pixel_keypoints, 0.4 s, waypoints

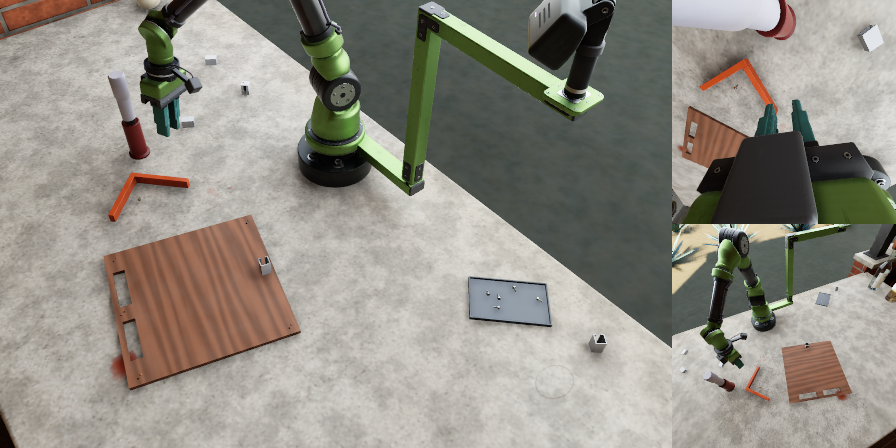R -361 -211 1356, -8 75 65, 41 -57 71, 24. Camera 970, 0 -68 -74

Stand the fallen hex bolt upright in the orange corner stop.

R311320482312396491330384484
